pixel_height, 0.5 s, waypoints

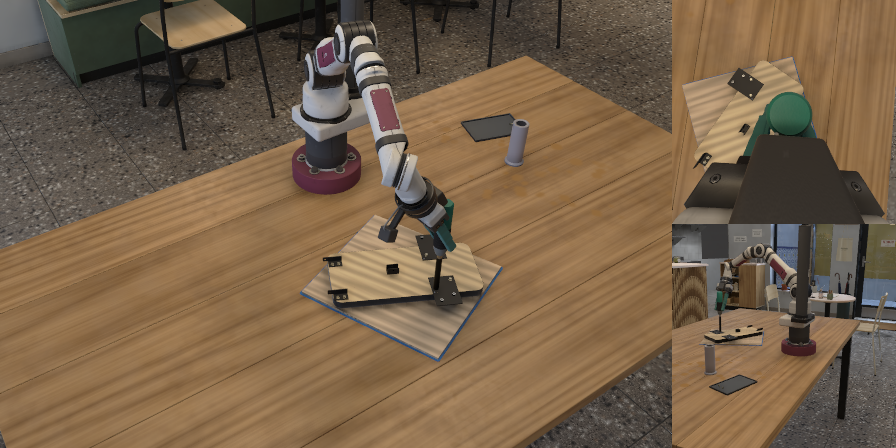R 197 885 981, 40 87 28, 58 -1 -81, 30. Camera 1045, 0 65 76, 100 0 0

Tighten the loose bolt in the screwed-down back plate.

R443237163501500501470
